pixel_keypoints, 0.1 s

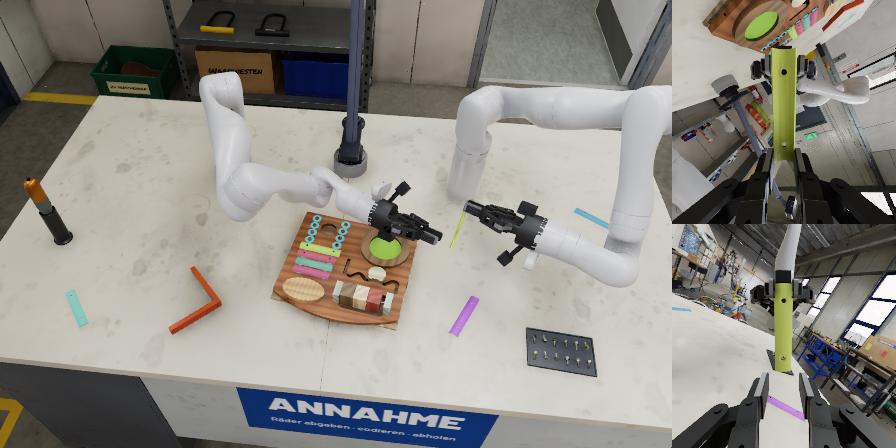R 222 27 1263, 85 39 -34, -45 23 -86, 33. L 315 -33 1200, -86 -39 33, -44 24 -86, 21. Camera 1103, 0 -66 -75

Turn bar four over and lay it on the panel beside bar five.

R548486500 L690508500636478502640474498
